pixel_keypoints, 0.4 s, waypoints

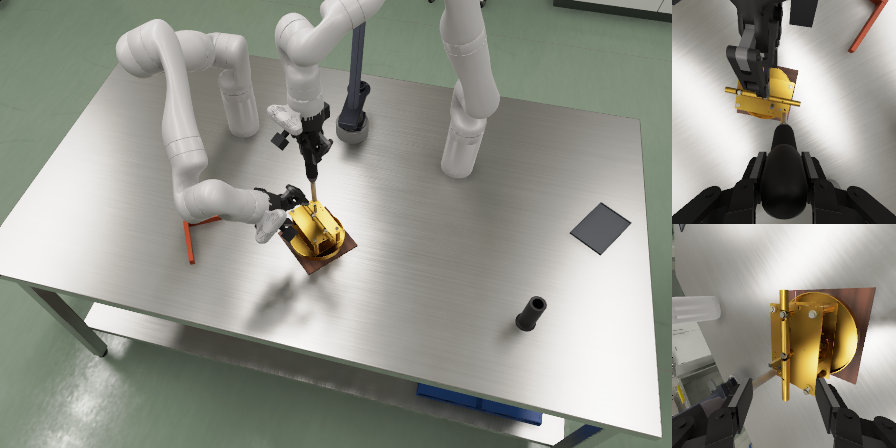R -101 -30 1316, 51 4 86, -62 72 33, 60. L -60 -169 1256, 2 54 84, -72 -58 39, 34. Camera 1235, -1 -56 -83

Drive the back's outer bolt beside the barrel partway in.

R427475500 L471334500467382498481397501
